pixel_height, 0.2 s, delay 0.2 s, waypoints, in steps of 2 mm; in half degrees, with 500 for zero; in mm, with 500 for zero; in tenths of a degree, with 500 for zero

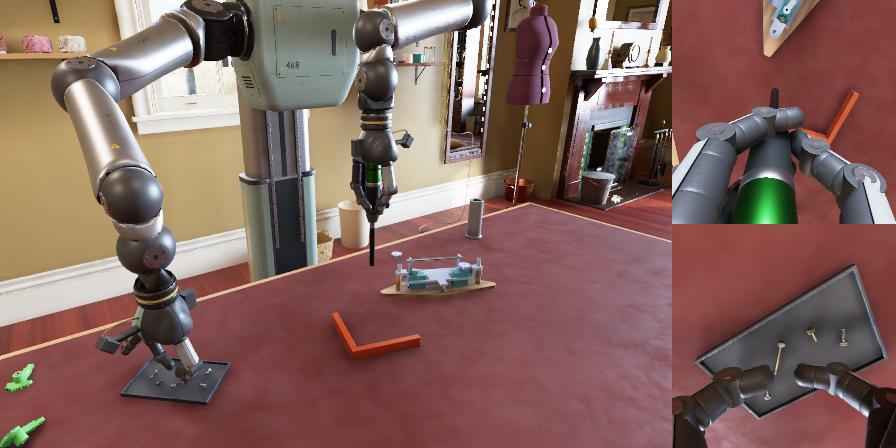R -272 467 579, -1 99 10, -81 -7 58, 14, tips 0 -17 129, 23 102 129, 0 15 130, -23 101 130. L 73 264 817, 1 100 -2, 55 -2 -84, 22, tips 0 11 145, 23 5 140, 0 -29 148, -23 4 140. Base. Camera 1256, -1 35 94, 100 2 0

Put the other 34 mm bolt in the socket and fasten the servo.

R176381385499524501499t500500500i500500500m500499500r500502499 L375203496500500501485t500476487i500498500m500537485r500500500 B500500500
